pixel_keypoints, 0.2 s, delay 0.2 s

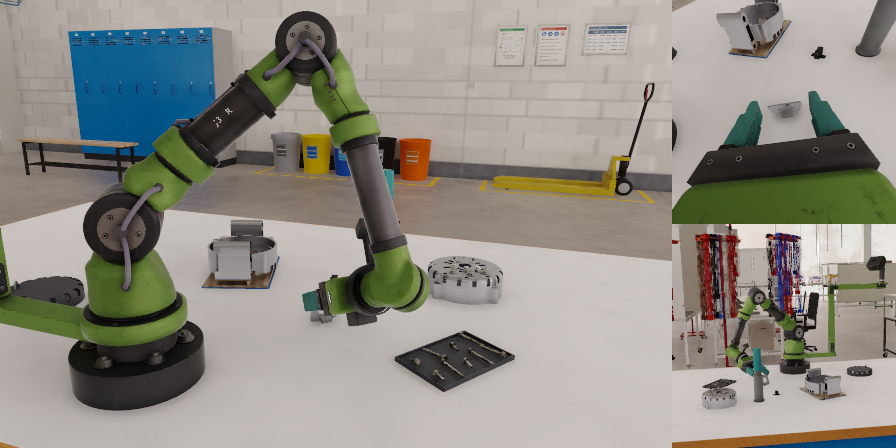R -9 119 830, -40 20 89, 90 -11 43, 66. Camera 383, 1 -97 -26

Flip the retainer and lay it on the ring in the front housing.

R525620513468634512516619511
